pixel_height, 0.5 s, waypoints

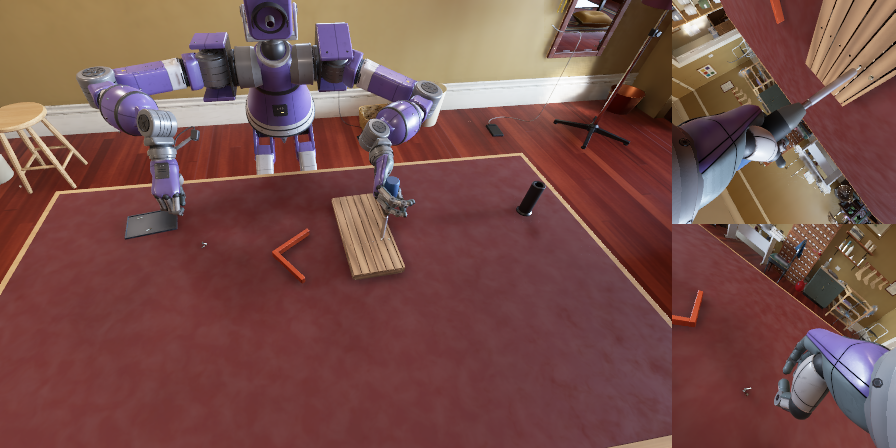R -401 648 655, 0 100 0, 16 0 -99, 2, tips 17 35 107, 18 60 108, 6 43 74, -10 40 66. L 194 593 626, 77 20 -61, 64 -21 74, 0, tips 19 -67 115, 22 -75 125, 5 -43 121, -13 -61 121. Base. Camera 789, 1 73 68, 100 -2 0

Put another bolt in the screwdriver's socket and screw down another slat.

R181208141t500500500i500500500m500500500r500500500 L408204193500500501500t504473478i500510499m500506497 B500500500
